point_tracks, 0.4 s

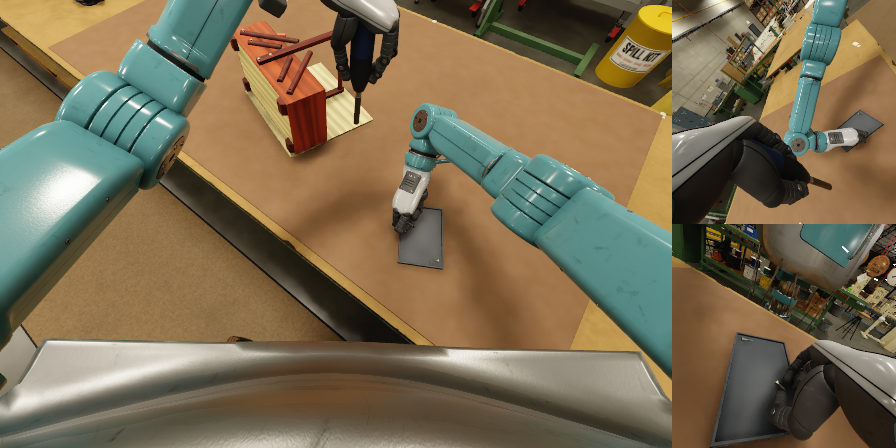R 170 0 672, 19 60 78, -65 67 -36, 5, tips 18 33 106, 18 63 107, 6 44 74. L 47 -240 457, 4 37 93, -100 -2 5, 24, tips 19 -17 125, 24 -58 126, 5 -55 125. Base. Camera 1355, 0 -46 -89
0: (409.2, 186.9, 0.578)
1: (412.0, 219.5, 0.676)
2: (405.8, 226.9, 0.667)
3: (0.018, 0.033, 0.106)
4: (0.018, 0.063, 0.107)
5: (0.006, 0.044, 0.074)
10: (370.4, -17.4, 0.346)
11: (351.0, 69.9, 0.458)
12: (379.3, 69.6, 0.456)
13: (0.019, -0.017, 0.125)
14: (0.024, -0.058, 0.126)
15: (0.005, -0.055, 0.125)
base: (0.000, 0.000, 0.000)

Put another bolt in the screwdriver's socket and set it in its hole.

0: (410.7, 185.7, 0.584)
1: (413.6, 217.9, 0.682)
2: (407.6, 225.2, 0.673)
3: (0.018, 0.033, 0.107)
4: (0.018, 0.062, 0.107)
5: (0.006, 0.043, 0.074)
10: (370.6, -18.3, 0.346)
11: (355.7, 69.2, 0.458)
12: (374.6, 69.0, 0.456)
13: (0.018, -0.037, 0.121)
14: (0.022, -0.048, 0.122)
15: (0.005, -0.043, 0.118)
